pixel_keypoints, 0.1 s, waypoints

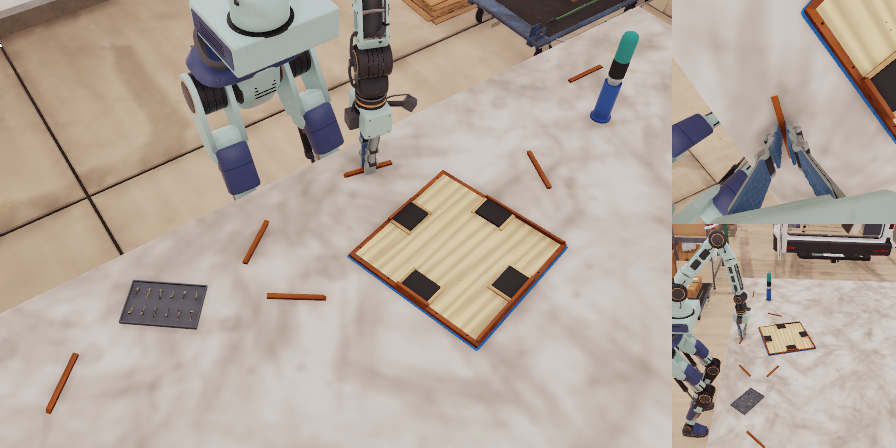R 71 -133 1496, 1 63 78, 35 73 -59, 9. Base. Camera 1099, -1 -63 -78

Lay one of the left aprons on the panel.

R532342492529399491533408494
